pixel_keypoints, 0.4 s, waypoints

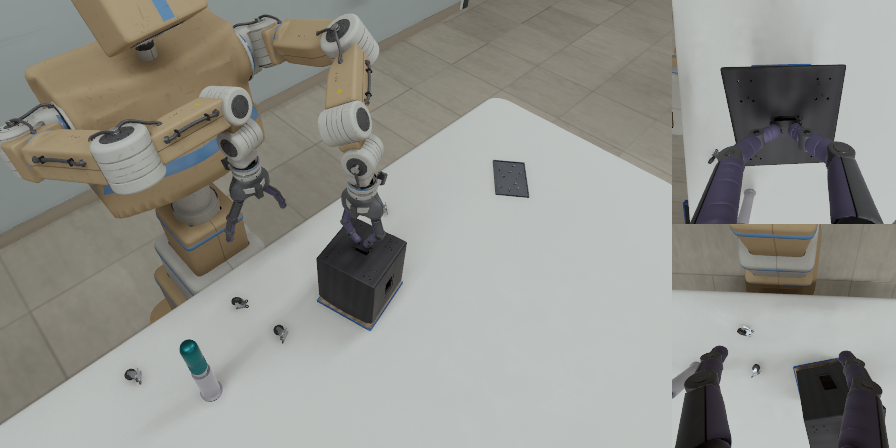R -180 -10 1108, 1 65 76, 74 -51 43, 126, tips 0 -74 146, 0 74 147. L 57 34 1069, 4 68 73, 85 37 -38, 8, tips 0 13 146, 0 -12 147. Base. Camera 1038, -2 -65 -76

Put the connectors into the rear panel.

R413436500 L524471510527530511520525508t500496499i500506498
